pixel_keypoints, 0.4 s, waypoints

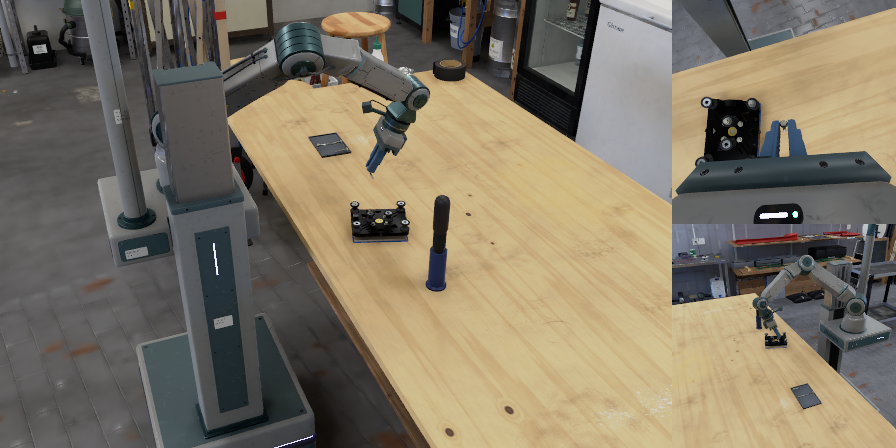R 94 -153 1868, -43 77 48, -13 -57 81, 11. Base. Camera 1006, -1 -84 -54

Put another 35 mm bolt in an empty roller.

R586396465553447461552442457 B500500500
